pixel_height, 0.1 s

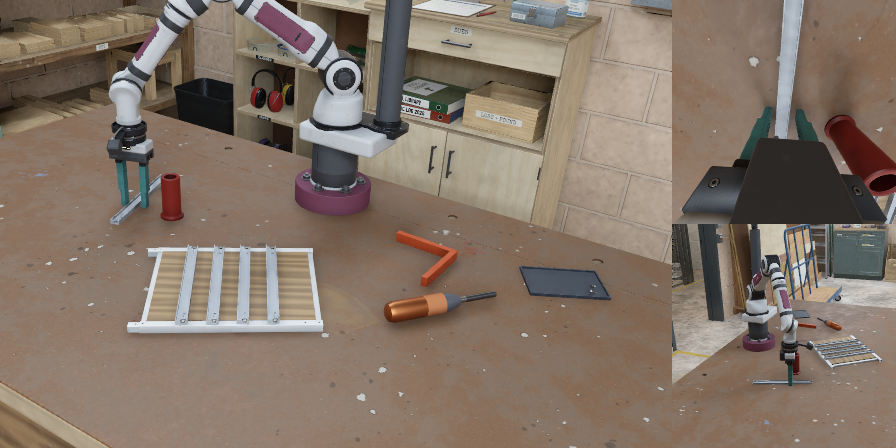R -388 678 1372, 0 100 0, 98 0 -20, 34. Camera 690, 3 46 89, 100 -6 0

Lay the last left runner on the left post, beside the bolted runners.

R134200012500500500466
